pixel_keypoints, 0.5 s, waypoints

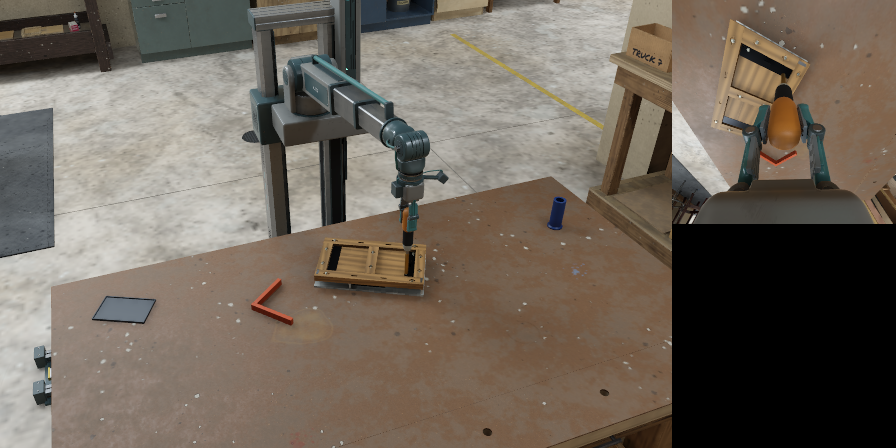R 194 -6 1757, 2 83 56, 34 52 -78, 34. Base. Camera 1209, -2 -83 -56

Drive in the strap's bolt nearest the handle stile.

R572442502569495495572501510 B500500500
